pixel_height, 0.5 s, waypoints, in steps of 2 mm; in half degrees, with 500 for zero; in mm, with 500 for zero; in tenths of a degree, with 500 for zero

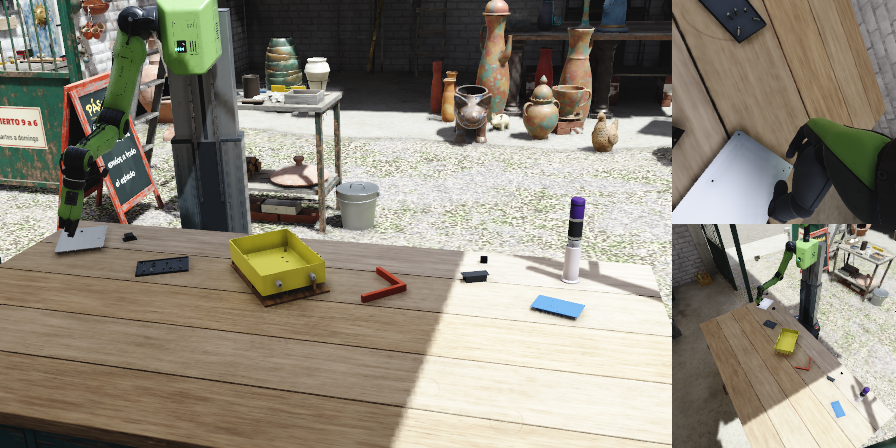R -825 756 1955, -35 83 43, 5 48 -88, 21, tips 17 21 106, 17 72 107, 6 43 74, -10 40 66. Base. Camera 1590, -1 37 93, 100 3 0

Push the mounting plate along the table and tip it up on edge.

R074228417500497499499t500500500i500500500m500500500r500500500 B500500501
